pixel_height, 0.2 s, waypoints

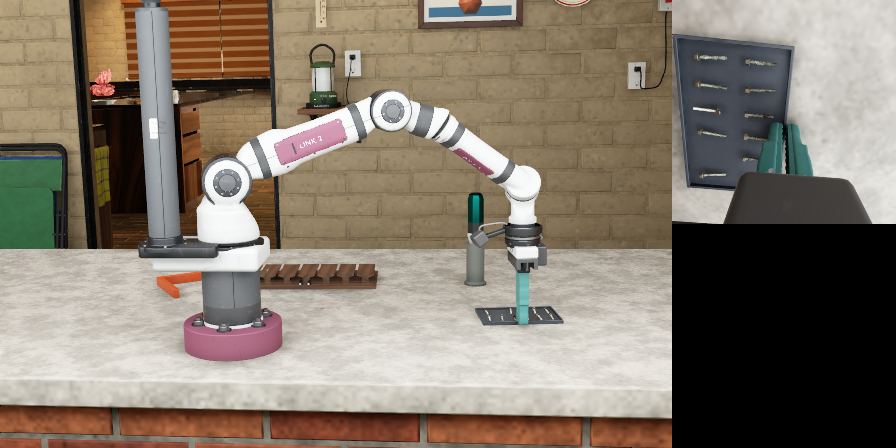R 332 471 1575, 1 100 0, 1 0 -100, 3. Camera 487, 0 18 98, 100 2 0

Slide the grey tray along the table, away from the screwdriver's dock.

R514317014500499501497
